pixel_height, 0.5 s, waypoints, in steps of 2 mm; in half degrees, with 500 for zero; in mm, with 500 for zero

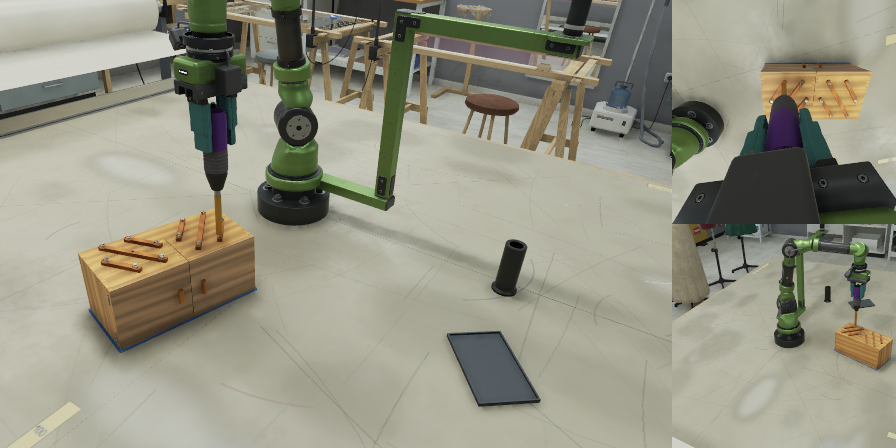R -165 291 729, 1 100 -1, -60 -1 -80, 37. Camera 1348, 3 51 86, 100 -6 0

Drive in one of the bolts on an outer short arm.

R215139527500466499490
